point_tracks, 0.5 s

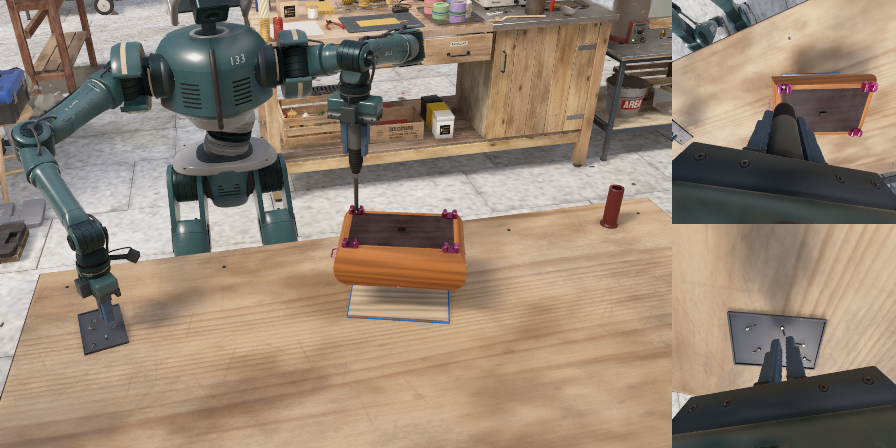R -514 204 1498, 2 85 53, 66 38 -64, 8. L 43 -167 1477, 3 85 52, 93 17 -33, 32. Base. Camera 994, -3 -85 -53
0: (94.8, 270.5, 1.434)
1: (103.6, 311.0, 1.507)
2: (109.0, 316.7, 1.489)
10: (353.9, 96.1, 1.415)
11: (365.7, 149.3, 1.469)
12: (343.7, 146.1, 1.486)
base: (0.000, 0.000, 0.000)

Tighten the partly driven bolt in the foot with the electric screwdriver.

0: (94.8, 270.4, 1.434)
1: (103.5, 310.8, 1.507)
2: (109.2, 316.8, 1.488)
10: (354.8, 99.4, 1.420)
11: (359.5, 151.2, 1.480)
12: (351.1, 149.9, 1.486)
